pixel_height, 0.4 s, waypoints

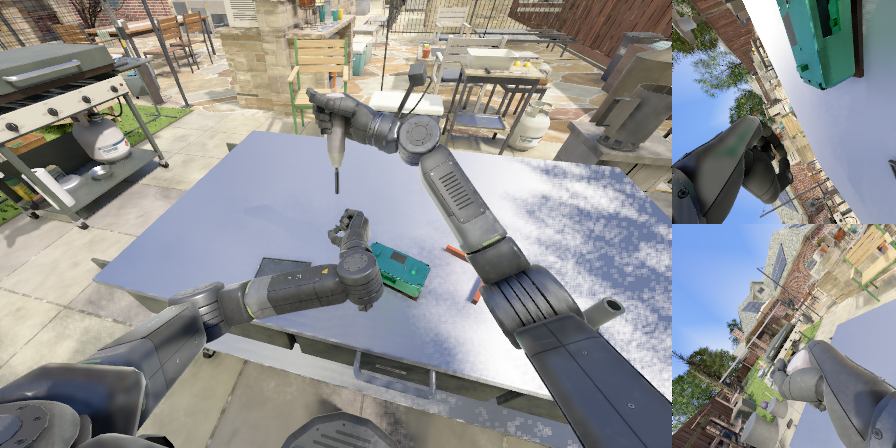R -65 175 482, -98 -9 -16, -16 -3 99, 0, tips 37 65 102, 20 34 73, 5 33 73, -9 27 69, -21 27 69. L -8 449 437, -64 31 70, -75 -5 -66, 0, tips 18 -39 106, 19 -52 108, 7 -43 71, -10 -41 64, -22 -40 58. Base. Head 14 41. Camera 597, -1 71 71, 100 1 0

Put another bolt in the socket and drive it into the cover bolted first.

R310140369500500499500t496508495i502511480m499510483r498515481l499511479 L342225151500504504501t500499500i500501499m500500500r500500500l500500500 B500500500 E499500
